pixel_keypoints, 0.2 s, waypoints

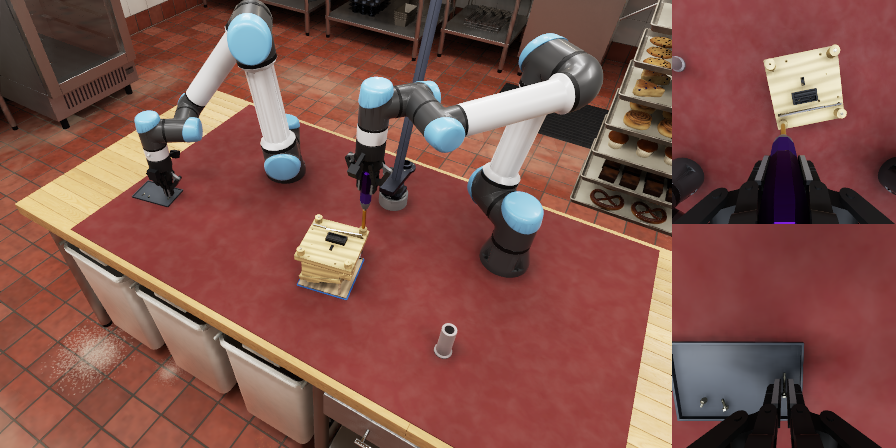R -584 -119 1698, -1 71 70, 94 24 -23, 6. L 83 -107 1310, -3 71 71, -86 -38 35, 30. Camera 1143, 2 -72 -70

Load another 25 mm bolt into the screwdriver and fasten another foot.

R324407500328446501337449499 L533387502524437501536445503
